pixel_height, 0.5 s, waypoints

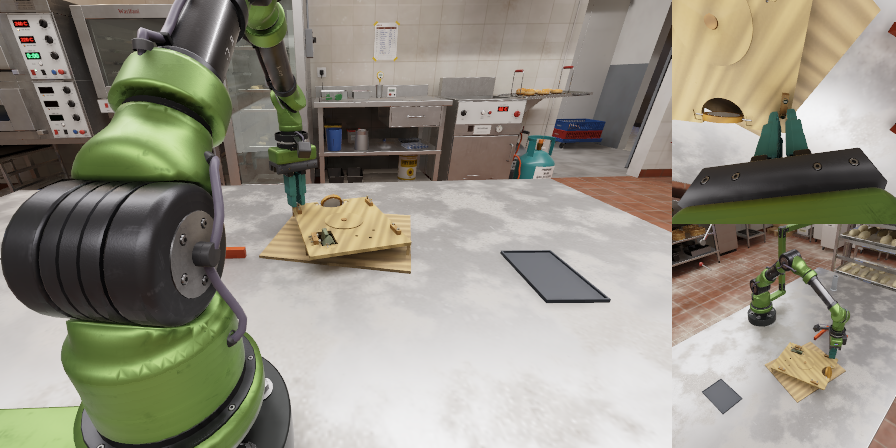R -96 255 677, 0 100 0, -83 0 -55, 11. Camera 314, -1 43 90, 100 1 0

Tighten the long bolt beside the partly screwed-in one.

R294199059500412500500
